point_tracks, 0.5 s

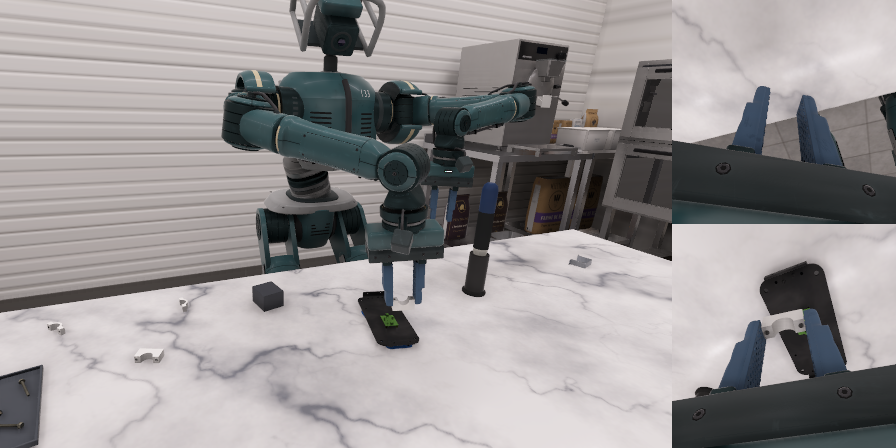R 107 115 611, 6 93 36, -100 7 -2, 34. L 243 -20 882, -3 95 31, -99 -6 10, 25. Base. Camera 373, 4 -95 -31
0: (402.5, 225.1, 0.568)
1: (418.9, 293.5, 0.611)
2: (385.1, 296.0, 0.610)
10: (446.2, 162.5, 0.845)
11: (430.0, 213.8, 0.884)
12: (450.0, 215.0, 0.880)
base: (0.000, 0.000, 0.000)

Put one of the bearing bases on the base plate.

0: (407.9, 245.0, 0.566)
1: (407.2, 315.5, 0.605)
2: (395.0, 316.4, 0.601)
10: (446.1, 162.5, 0.845)
11: (429.8, 213.7, 0.884)
12: (449.8, 214.9, 0.880)
